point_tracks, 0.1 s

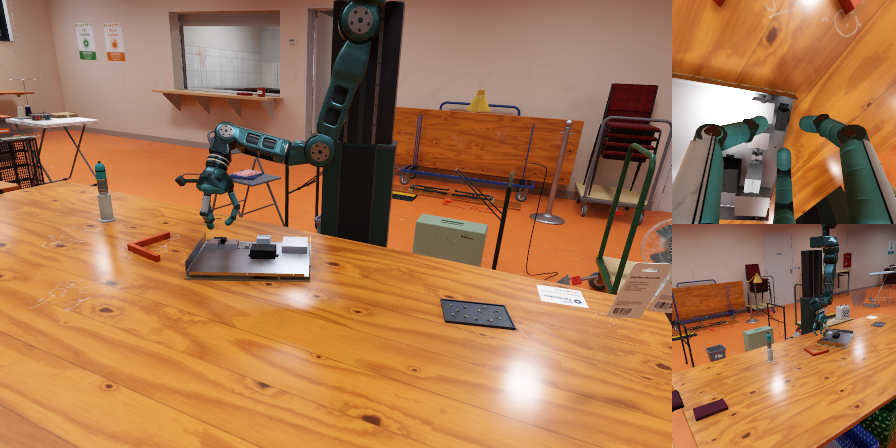R -343 -9 1202, -7 92 38, 29 -35 89, 44, tips 0 -30 152, 26 15 153, -26 15 152. Base. Camera 494, 5 -94 -34
0: (214.1, 179.7, 1.156)
1: (209.7, 223.6, 1.174)
2: (221.7, 216.0, 1.231)
3: (0.000, -0.030, 0.152)
4: (0.026, 0.015, 0.153)
5: (-0.026, 0.015, 0.152)
base: (0.000, 0.000, 0.000)

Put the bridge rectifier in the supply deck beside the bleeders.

0: (215.1, 181.3, 1.166)
1: (209.0, 224.4, 1.186)
2: (226.1, 218.2, 1.235)
3: (0.000, -0.030, 0.153)
5: (-0.026, 0.015, 0.153)
